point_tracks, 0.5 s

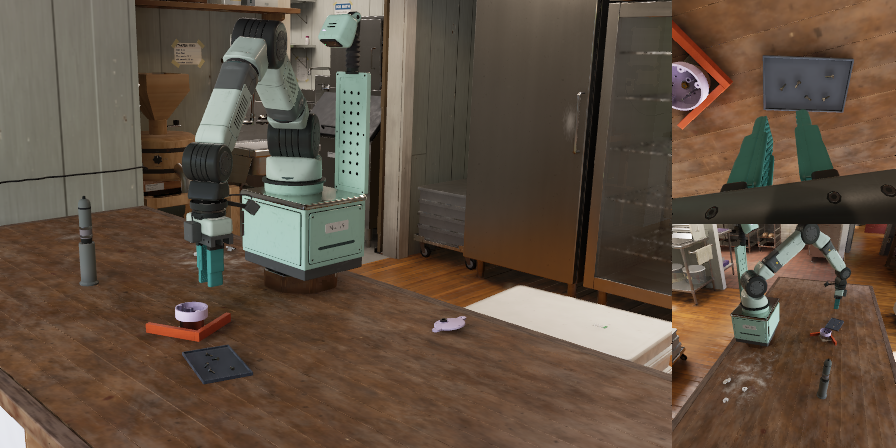R -241 103 1449, -1 97 23, 62 18 -76, 24. Camera 597, 1 -97 -23
0: (208.1, 215.7, 1.422)
1: (204.0, 273.9, 1.466)
2: (215.5, 279.4, 1.432)

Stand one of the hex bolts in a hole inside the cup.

0: (214.3, 235.0, 1.399)
1: (212.6, 293.3, 1.445)
2: (219.2, 300.2, 1.406)
